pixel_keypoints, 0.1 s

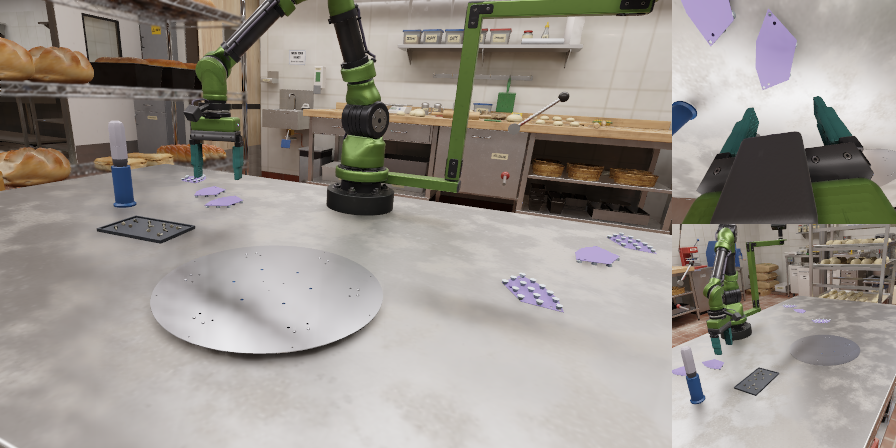R -266 -116 899, -5 95 30, 100 6 -3, 80. Camera 263, 5 -95 -30

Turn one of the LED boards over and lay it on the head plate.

R383358544367432557404439531
